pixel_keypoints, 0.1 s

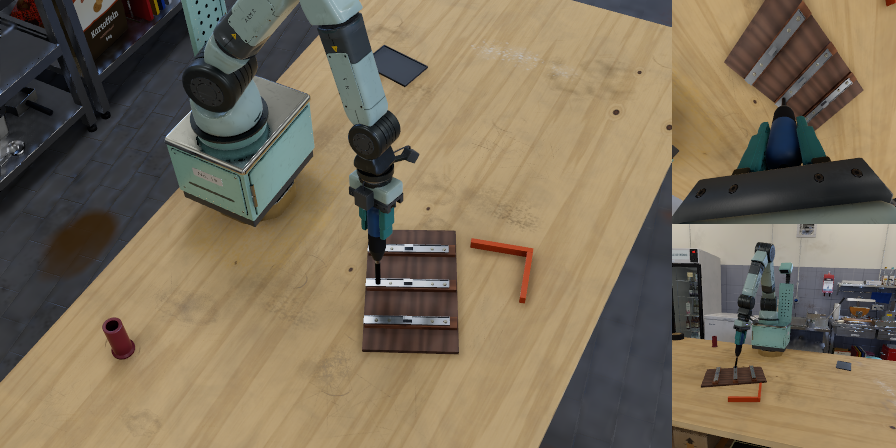R 80 5 1671, 5 75 66, 75 41 -52, 36. Camera 1465, -6 -64 -77

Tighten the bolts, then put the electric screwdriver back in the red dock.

R538415518531486509549498511
